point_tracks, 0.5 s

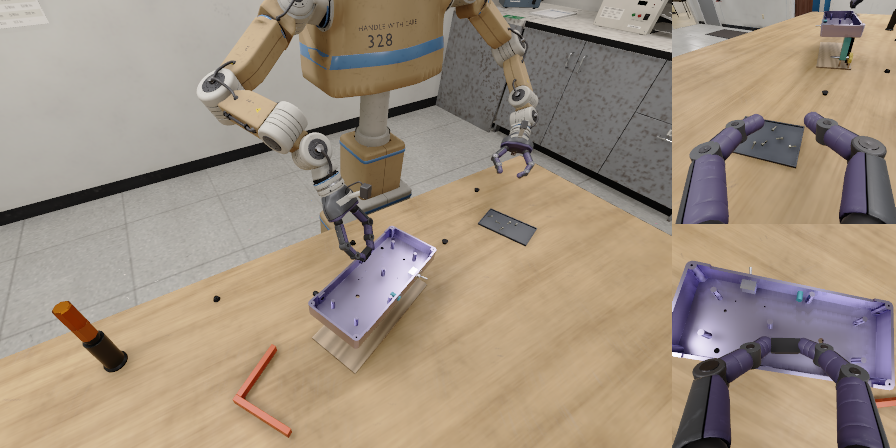R 63 56 720, 47 84 25, -55 51 -66, 21, tips 0 -19 146, 0 19 146. L 530 -159 1012, -41 81 -42, -90 -28 33, 39, tips 0 28 146, 0 -27 147. Base. Camera 717, -2 -74 -68
0: (337.9, 201.0, 0.689)
1: (368.8, 243.5, 0.733)
2: (359.4, 254.1, 0.706)
3: (0.000, -0.019, 0.146)
4: (0.000, 0.019, 0.146)
10: (516.3, 142.8, 1.062)
11: (498.8, 168.6, 1.022)
12: (519.6, 173.1, 1.002)
13: (0.000, 0.028, 0.146)
14: (0.000, -0.027, 0.147)
base: (0.000, 0.000, 0.000)

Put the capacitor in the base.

0: (336.5, 208.1, 0.697)
1: (365.8, 251.9, 0.733)
2: (358.5, 258.8, 0.719)
3: (0.000, -0.010, 0.143)
4: (0.000, 0.005, 0.142)
10: (516.2, 142.8, 1.062)
11: (498.8, 168.6, 1.022)
12: (519.5, 173.0, 1.002)
14: (0.000, -0.027, 0.146)
